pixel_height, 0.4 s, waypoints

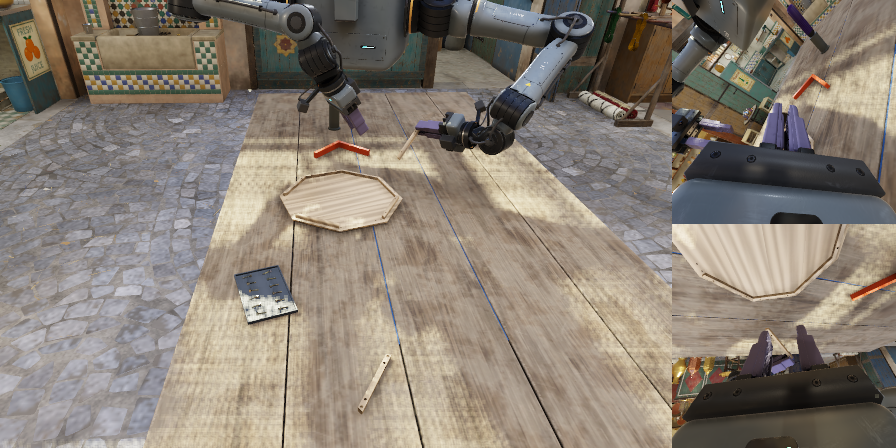R 58 392 1080, 47 84 25, -44 -2 90, 36. L 239 425 1155, -74 12 66, 40 87 29, 9. Base. Camera 595, 0 54 84, 100 -1 0

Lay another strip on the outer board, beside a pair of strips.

R368124194501480495500 L395123182516519501492 B500500500
